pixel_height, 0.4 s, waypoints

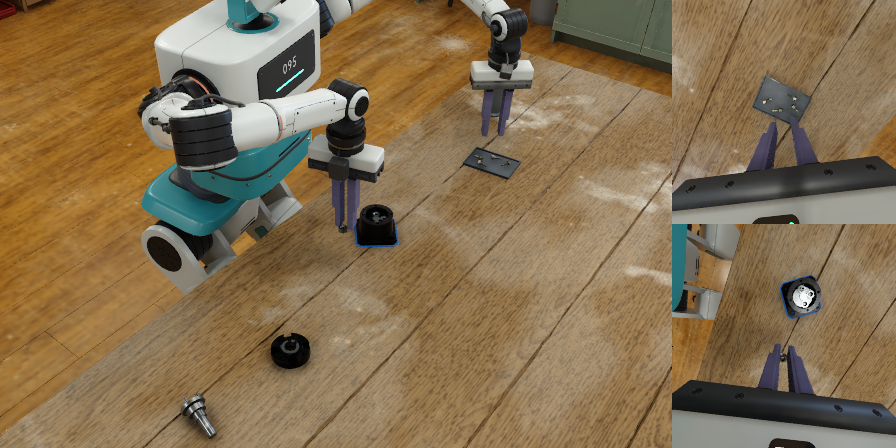R 15 874 1057, 0 100 -1, 92 0 -38, 13. L 360 908 1426, 1 100 1, -100 1 -2, 26. Base. Camera 982, 0 64 77, 100 0 0

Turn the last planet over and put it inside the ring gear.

R360199117500573500496 L492128073 B500500500
